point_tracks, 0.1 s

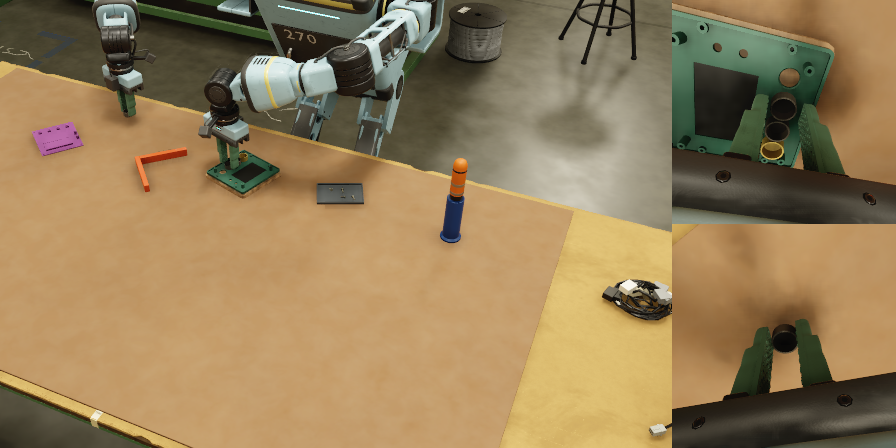R -569 -315 2136, -2 77 64, 76 43 -49, 22. L -267 -159 1949, -2 76 65, -76 -43 49, 29. Base. Camera 1161, 2 -77 -64
0: (120.5, 68.8, 2.059)
1: (122.5, 105.4, 2.146)
2: (132.0, 110.8, 2.125)
10: (224.5, 118.4, 1.871)
11: (221.3, 155.4, 1.961)
12: (234.8, 163.0, 1.937)
base: (0.000, 0.000, 0.000)

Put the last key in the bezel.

0: (126.5, 66.1, 2.032)
1: (129.4, 103.9, 2.116)
2: (136.9, 108.1, 2.100)
10: (227.2, 113.0, 1.860)
11: (223.9, 150.5, 1.949)
12: (237.5, 158.0, 1.926)
